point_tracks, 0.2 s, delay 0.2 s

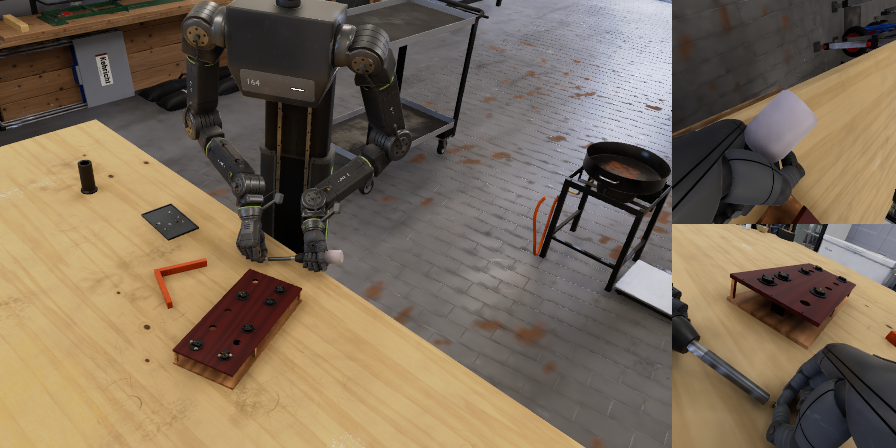R -192 96 1641, 29 83 47, -23 54 -81, 0, tips 15 33 90, 16 44 92, 5 36 58, -9 34 52, -18 33 47. L -50 109 1546, -17 46 -87, -31 -87 -39, 0, tips 29 -53 86, 16 -30 59, 5 -29 59, -8 -25 56, -18 -25 53. Base. Camera 1787, 8 -82 -57
0: (246.2, 221.7, 1.584)
1: (263.6, 257.2, 1.649)
2: (261.1, 261.6, 1.633)
3: (0.015, 0.033, 0.090)
4: (0.016, 0.044, 0.092)
5: (0.005, 0.036, 0.058)
6: (-0.009, 0.034, 0.052)
7: (-0.018, 0.033, 0.047)
10: (323.9, 243.3, 1.651)
11: (313.5, 263.2, 1.542)
12: (316.1, 270.0, 1.550)
13: (0.029, -0.053, 0.086)
14: (0.016, -0.030, 0.059)
15: (0.005, -0.029, 0.059)
16: (-0.008, -0.025, 0.056)
17: (-0.018, -0.025, 0.053)
base: (0.000, 0.000, 0.000)

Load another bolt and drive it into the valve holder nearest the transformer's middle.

0: (246.2, 221.8, 1.584)
1: (263.6, 257.3, 1.649)
2: (261.1, 261.7, 1.633)
3: (0.016, 0.037, 0.089)
4: (0.017, 0.040, 0.090)
5: (0.005, 0.036, 0.056)
6: (-0.009, 0.035, 0.049)
7: (-0.018, 0.034, 0.045)
10: (323.2, 243.1, 1.650)
11: (312.7, 263.1, 1.542)
12: (315.4, 269.8, 1.549)
13: (0.029, -0.055, 0.085)
14: (0.017, -0.039, 0.047)
15: (0.005, -0.037, 0.049)
16: (-0.009, -0.035, 0.044)
17: (-0.018, -0.034, 0.038)
